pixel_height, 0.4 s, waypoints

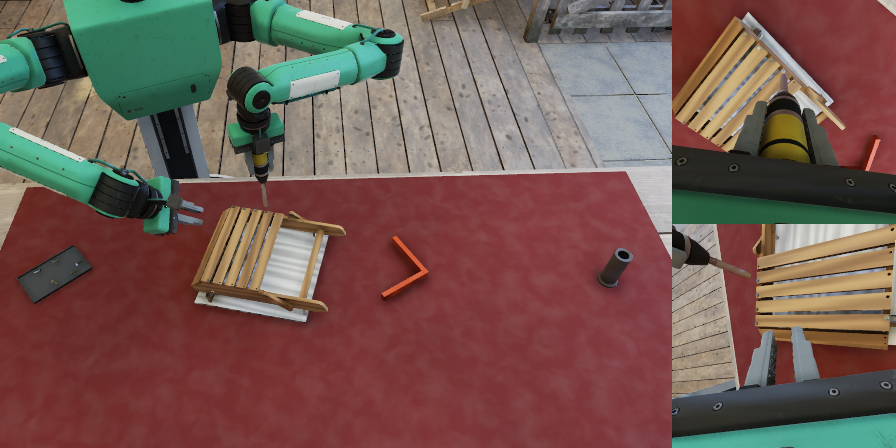R -297 931 789, 53 76 39, 2 44 -90, 16. L -164 895 907, 0 100 0, 92 0 39, 34. Base. Camera 1136, 1 77 64, 100 -1 0

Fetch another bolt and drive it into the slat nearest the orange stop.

R156204232517549537500 L259164244500500500467 B500500500
